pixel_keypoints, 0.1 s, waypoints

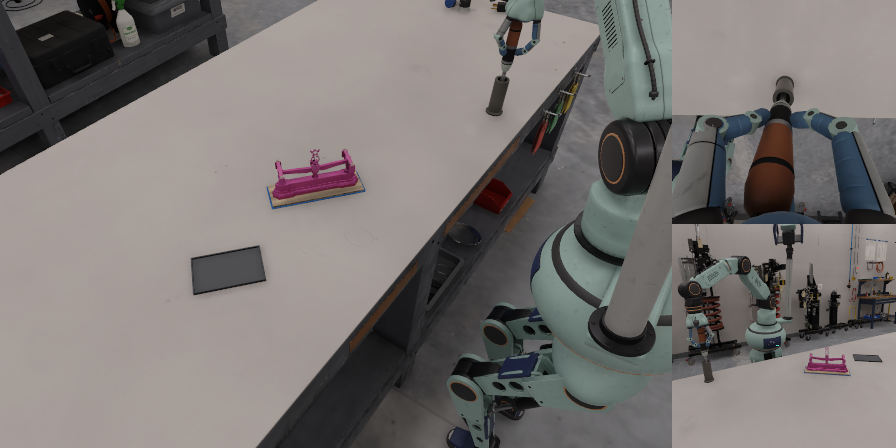R 460 -455 1319, -5 69 72, 92 -25 30, 22, tips 0 -26 144, 14 7 142, -14 8 142. Base. Camera 836, -1 -69 -73

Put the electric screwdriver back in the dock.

R687177506668246508677244504t499529483i490490493m519476480
